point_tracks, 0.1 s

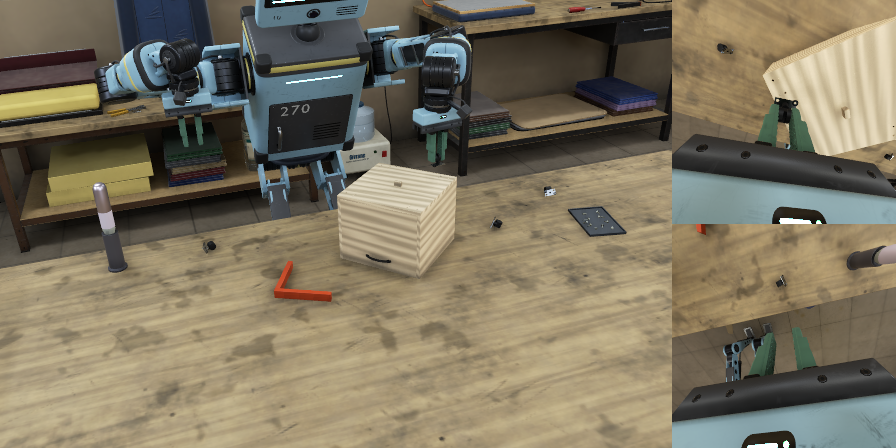R -354 -207 1645, 4 88 47, -96 17 -24, 24. L 246 -167 1631, 4 88 47, -91 23 -36, 16. Base. Camera 1622, -5 -88 -47
0: (184.7, 92.1, 1.589)
1: (200.9, 138.1, 1.650)
2: (182.8, 140.7, 1.640)
10: (436.8, 107.5, 1.575)
11: (429.0, 156.2, 1.625)
12: (441.5, 153.3, 1.638)
base: (0.000, 0.000, 0.000)

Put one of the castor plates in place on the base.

0: (184.6, 92.0, 1.589)
1: (200.8, 138.1, 1.650)
2: (182.7, 140.7, 1.640)
10: (438.8, 107.4, 1.574)
11: (434.5, 155.8, 1.625)
12: (439.9, 153.4, 1.637)
